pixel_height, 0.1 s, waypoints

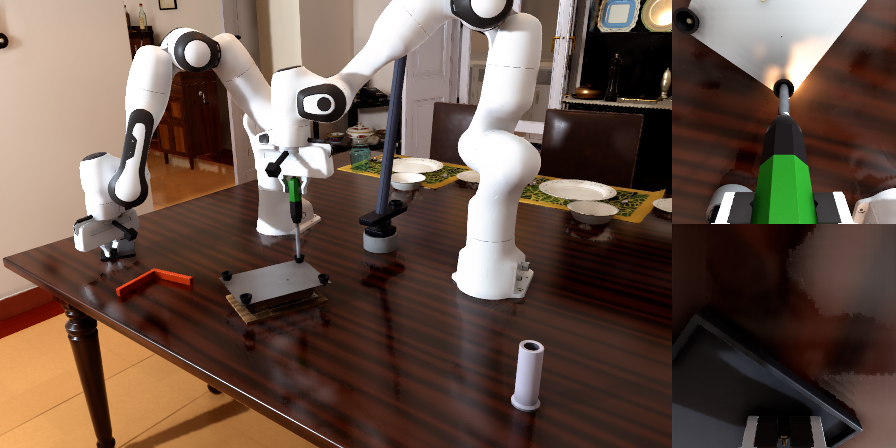R -669 615 1485, 0 100 0, -47 0 -88, 6. L -110 385 1303, 0 100 -3, -90 2 43, 28. Camera 632, -1 35 94, 100 2 0

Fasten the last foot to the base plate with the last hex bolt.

R113249018500500500494 L294188247500500501472
